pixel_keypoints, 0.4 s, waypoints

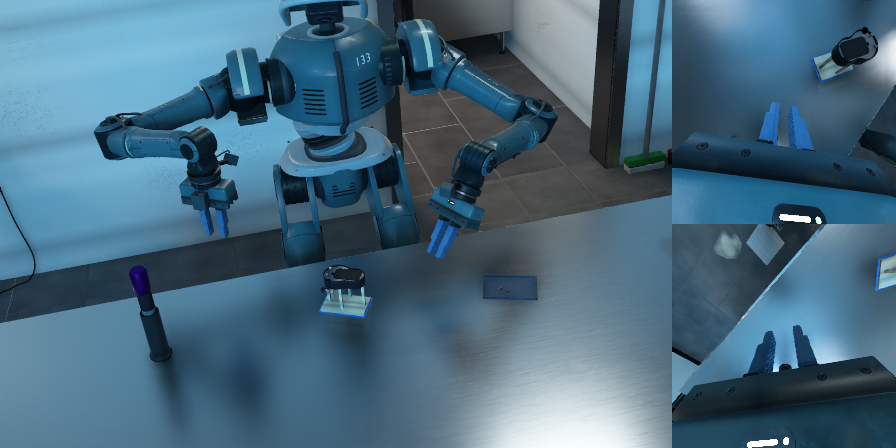R -258 13 1805, 10 84 54, 93 11 -35, 26. L 212 55 1749, -38 91 19, -64 -40 66, 14. Base. Camera 1130, -10 -84 -54

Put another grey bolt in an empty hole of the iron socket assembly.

R370436500372506500390509500 L660474484649550499664558497 B500500500
